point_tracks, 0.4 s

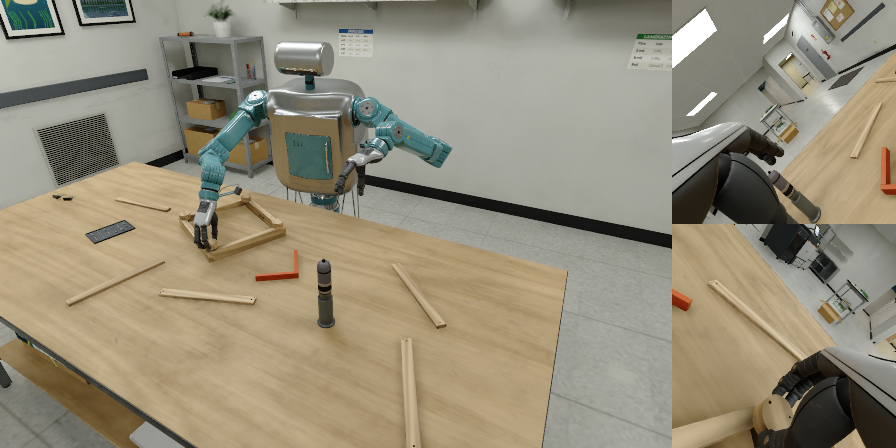R -413 59 1335, 2 87 49, -28 47 -84, 34, tips 15 21 125, 24 70 126, 6 70 125. L 42 -98 1194, -25 95 16, 59 2 81, 96, tips 15 12 123, 21 -106 124, 4 -106 125. Base. Camera 761, -2 -87 -49
0: (202.5, 208.3, 1.276)
1: (213.3, 236.8, 1.357)
2: (204.5, 245.2, 1.312)
3: (0.015, 0.021, 0.125)
4: (0.024, 0.070, 0.126)
5: (0.006, 0.070, 0.125)
10: (360.0, 149.1, 1.175)
11: (360.0, 191.0, 1.241)
12: (337.7, 187.6, 1.148)
13: (0.015, 0.012, 0.123)
14: (0.021, -0.106, 0.124)
15: (0.004, -0.106, 0.125)
base: (0.000, 0.000, 0.000)

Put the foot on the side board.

0: (202.6, 209.9, 1.279)
1: (212.2, 239.4, 1.354)
2: (205.7, 245.6, 1.321)
3: (0.016, 0.032, 0.123)
4: (0.023, 0.065, 0.125)
5: (0.006, 0.066, 0.124)
